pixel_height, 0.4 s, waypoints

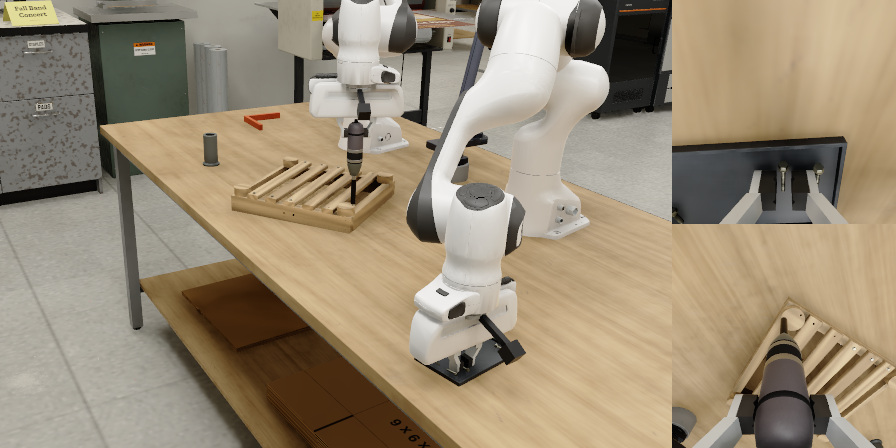R 53 428 1553, 0 100 -1, -99 0 -13, 35. L 215 642 992, 0 100 0, -81 0 -59, 10. Camera 658, 1 38 92, 100 -3 0

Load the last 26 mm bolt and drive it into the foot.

R354132225500500500465 L461360016499501500510
